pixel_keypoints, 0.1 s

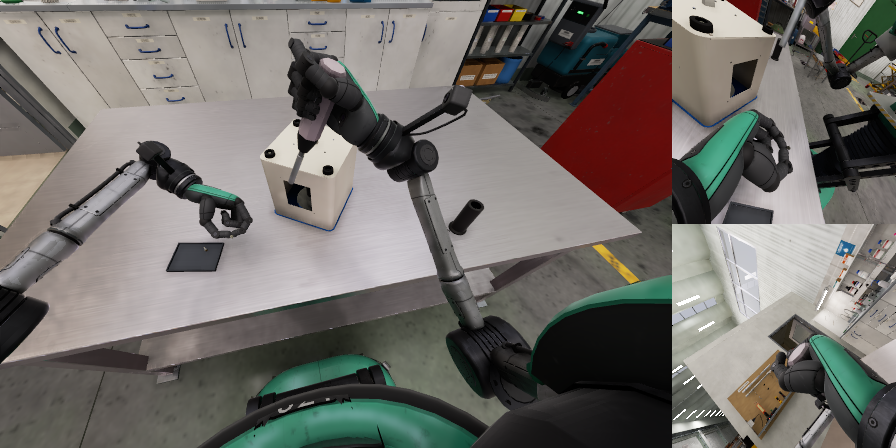R -62 -172 255, -80 14 -58, -32 -92 21, 0, tips 36 65 102, 20 36 70, 5 35 71, -9 30 68, -21 28 67. L -219 34 476, 26 96 -4, -89 23 -39, 0, tips 18 -41 105, 19 -54 107, 7 -45 63, -10 -43 56, -22 -42 51. Base. Camera 509, 3 -59 -81

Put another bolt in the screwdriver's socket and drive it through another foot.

R522303496447283496442263496t497507495i500506482m499507485r499510480l498513481 L384440515396519502406514504t501496498i501504498m500500500r499500500l500500500 B500500500
